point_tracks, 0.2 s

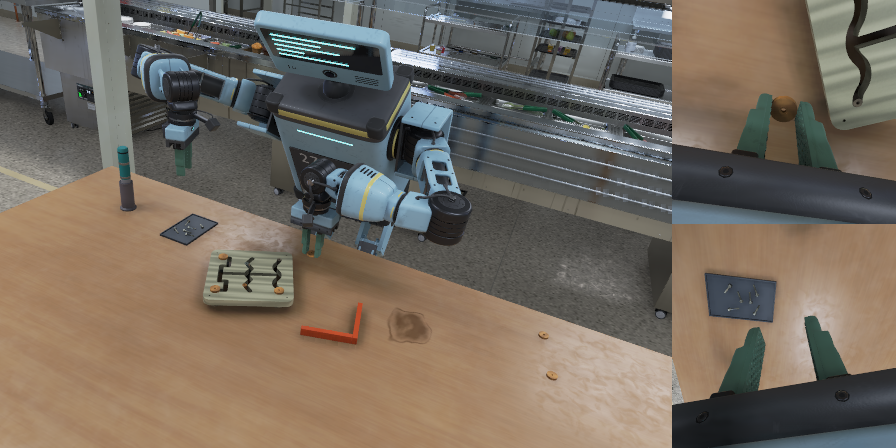R -387 -145 1349, -11 86 50, -9 49 -87, 38. L -61 67 1348, -10 86 50, -90 -29 32, 23. Base. Camera 838, 11 -86 -50
0: (181.5, 121.1, 1.290)
1: (187.0, 161.8, 1.375)
2: (179.2, 170.8, 1.324)
10: (314.8, 208.0, 1.289)
11: (303.4, 246.7, 1.355)
12: (318.4, 251.9, 1.341)
base: (0.000, 0.000, 0.000)

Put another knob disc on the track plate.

0: (181.3, 121.0, 1.290)
1: (186.9, 161.6, 1.375)
2: (179.1, 170.7, 1.324)
10: (296.9, 202.6, 1.305)
11: (287.5, 241.5, 1.370)
12: (299.5, 245.7, 1.359)
